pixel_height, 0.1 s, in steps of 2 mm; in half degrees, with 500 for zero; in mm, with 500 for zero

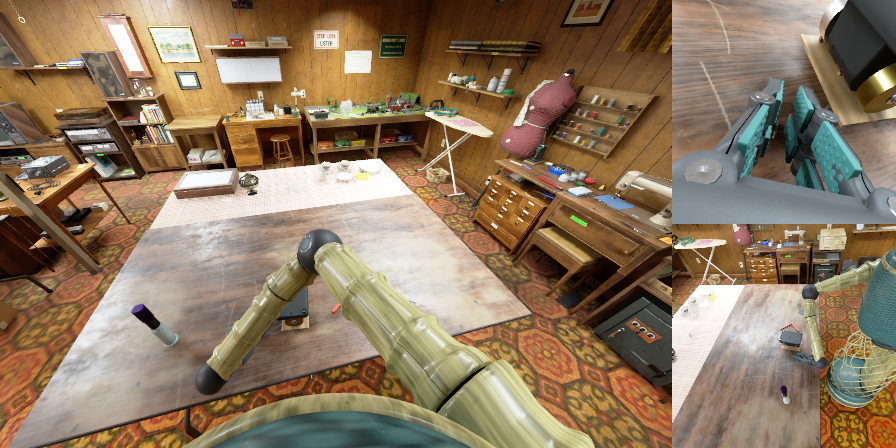R -292 849 409, 24 50 83, 96 0 -28, 14. Camera 1641, 0 63 77, 100 0 0

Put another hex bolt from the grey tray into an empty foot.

R258326401496501501500
